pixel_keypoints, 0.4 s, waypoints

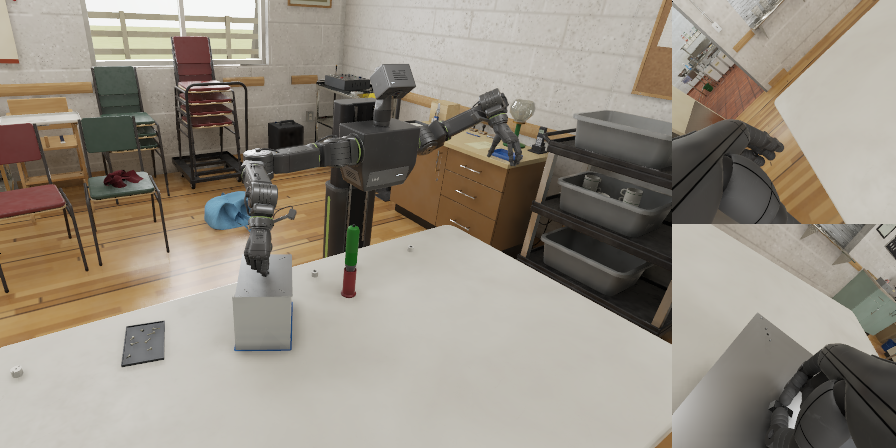R -183 129 1134, -2 89 46, -2 46 -89, 0, tips 15 30 91, 16 46 91, 5 38 53, -8 36 47, -18 35 42. L 565 -223 1502, -5 90 44, -54 -40 74, 81, tips 13 10 103, 18 -89 104, 3 -90 105, -11 -90 102, -24 -88 86. Base. Camera 791, 5 -90 -44

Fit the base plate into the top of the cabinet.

R426512501429568504427578498t500495500i499506500m500500502r500499501l500500500 L671350500
